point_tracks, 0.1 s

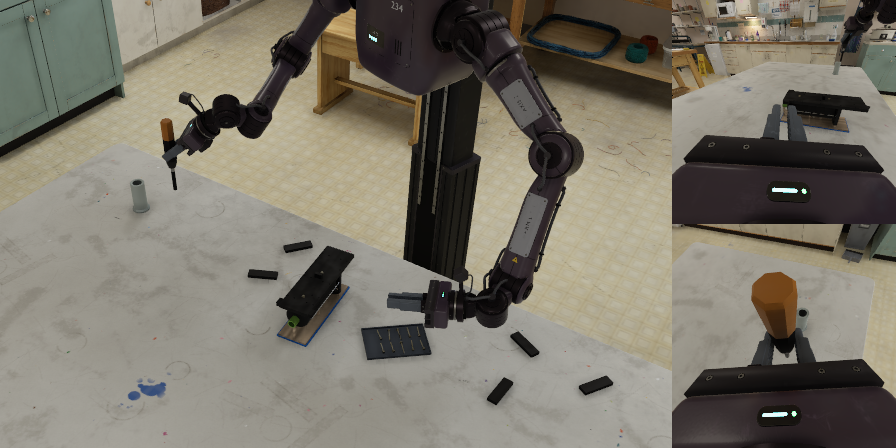R -427 -184 2038, -76 44 48, 15 -60 79, 28. L 123 165 1701, -98 -5 21, 21 -51 83, 10. Base. Camera 1332, 1 -79 -61
0: (200.9, 128.4, 1.981)
1: (166.2, 156.4, 2.019)
2: (172.0, 146.6, 2.057)
10: (448.5, 303.9, 1.675)
11: (393.3, 295.5, 1.714)
12: (391.2, 303.7, 1.689)
base: (0.000, 0.000, 0.000)

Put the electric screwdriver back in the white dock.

0: (198.0, 127.7, 1.983)
1: (165.2, 151.7, 2.035)
2: (168.0, 147.7, 2.050)
10: (448.7, 303.8, 1.676)
11: (393.6, 295.4, 1.714)
12: (391.5, 303.6, 1.689)
